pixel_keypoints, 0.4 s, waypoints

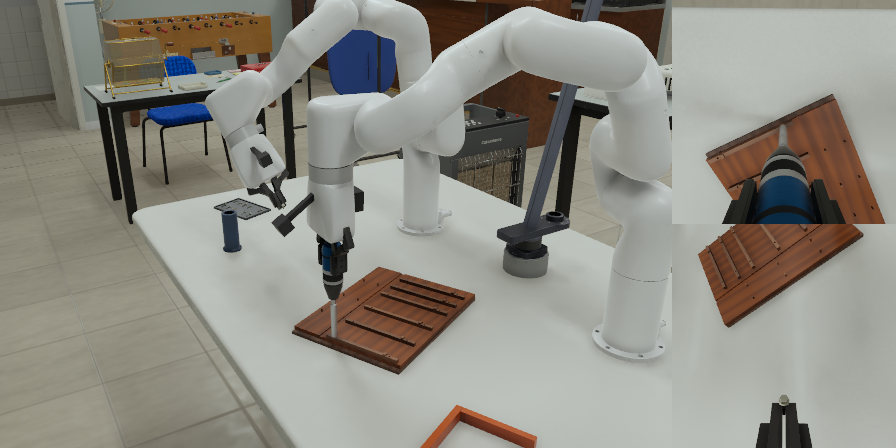R -135 -58 1496, 50 87 1, -84 48 -25, 2. L -6 57 1149, 2 91 42, -48 -36 80, 37. Camera 688, -3 -92 -39

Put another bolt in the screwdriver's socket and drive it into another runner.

R432462448465527434460530431 L494455501489540497502556504
